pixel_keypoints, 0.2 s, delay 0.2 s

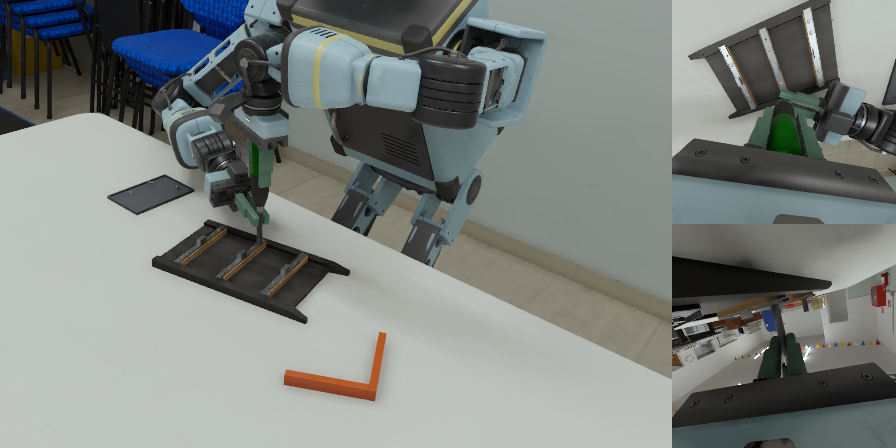R -139 -12 1255, 50 63 -59, 85 -22 48, 9. L -132 -84 1208, -8 86 50, -52 -46 72, 31. Base. Camera 1461, 8 -86 -50

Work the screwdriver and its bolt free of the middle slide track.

R391432496419491502429487500 L425327499420421490426428508 B500500500
